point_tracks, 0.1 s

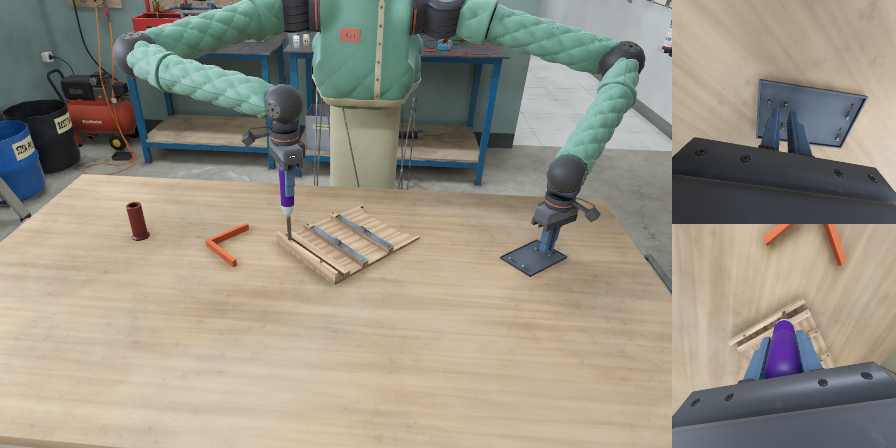R -120 -89 1225, -2 85 52, -41 -48 78, 33. L 548 58 1299, 0 85 53, -87 25 -41, 11. Base. Camera 760, 0 -85 -53
0: (284.1, 140.8, 1.163)
1: (289.6, 191.5, 1.205)
2: (282.4, 182.2, 1.246)
10: (556.9, 205.1, 1.235)
11: (541.8, 246.9, 1.292)
12: (550.1, 243.7, 1.305)
base: (0.000, 0.000, 0.000)

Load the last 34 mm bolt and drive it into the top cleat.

0: (283.9, 142.6, 1.165)
1: (287.3, 190.1, 1.220)
2: (284.6, 186.6, 1.236)
10: (556.8, 205.2, 1.235)
11: (541.8, 247.0, 1.292)
12: (550.1, 243.8, 1.305)
